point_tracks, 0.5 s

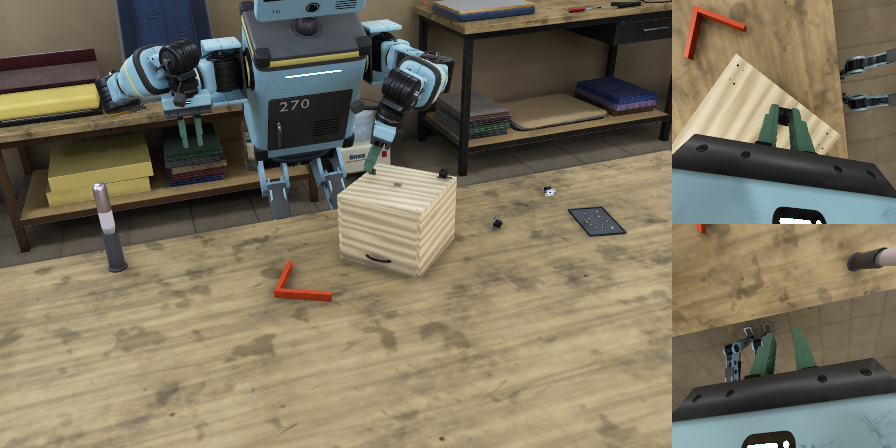R -354 -204 1643, 5 88 47, -95 18 -24, 24. L 81 -145 1632, -33 82 48, 10 -47 88, 16. Base. Camera 1622, -5 -88 -47
0: (184.2, 93.2, 1.586)
1: (200.6, 139.1, 1.649)
2: (182.7, 141.8, 1.638)
10: (386.3, 120.2, 1.575)
11: (368.6, 160.8, 1.647)
12: (367.9, 166.6, 1.616)
base: (0.000, 0.000, 0.000)

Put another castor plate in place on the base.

0: (184.3, 93.1, 1.587)
1: (200.7, 139.1, 1.649)
2: (182.8, 141.7, 1.638)
10: (388.2, 103.9, 1.620)
11: (373.1, 149.6, 1.665)
12: (377.3, 152.1, 1.650)
